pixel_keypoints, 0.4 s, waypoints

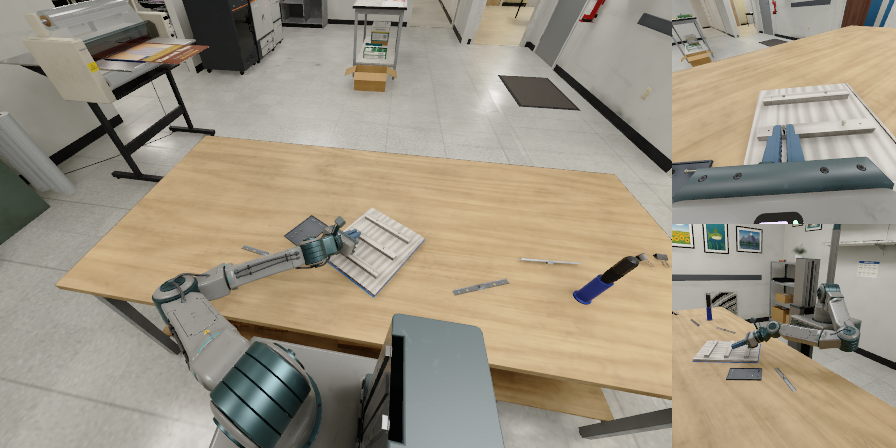R 69 34 949, 60 -20 77, 74 49 -46, 6. Base. Head -80 47. Camera 775, 0 -68 -73

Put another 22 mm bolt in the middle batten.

R501523505519509502522512507 B500500500 E502500
